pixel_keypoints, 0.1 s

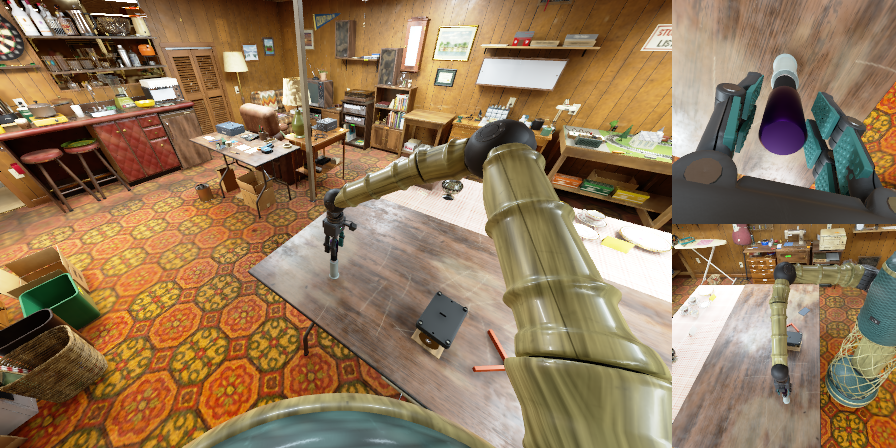R -8 93 947, -3 76 65, -51 55 -67, 50. Camera 1630, 0 -77 -63

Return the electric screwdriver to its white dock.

R498499500
